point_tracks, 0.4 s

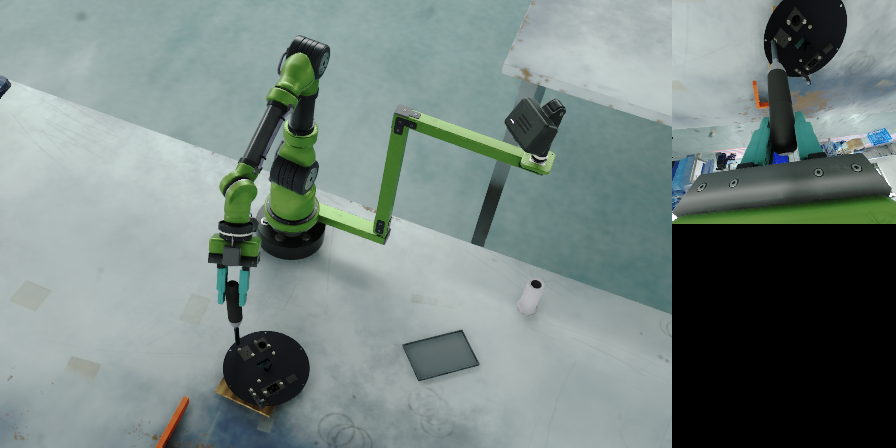R -204 145 1713, -8 97 23, 99 9 -4, 31. Camera 2383, 9 -66 -75
0: (234.7, 237.9, 1.685)
1: (218.6, 295.5, 1.714)
2: (244.1, 297.9, 1.712)

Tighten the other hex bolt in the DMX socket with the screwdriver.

0: (238.6, 238.0, 1.689)
1: (227.8, 295.9, 1.716)
2: (238.0, 297.2, 1.716)
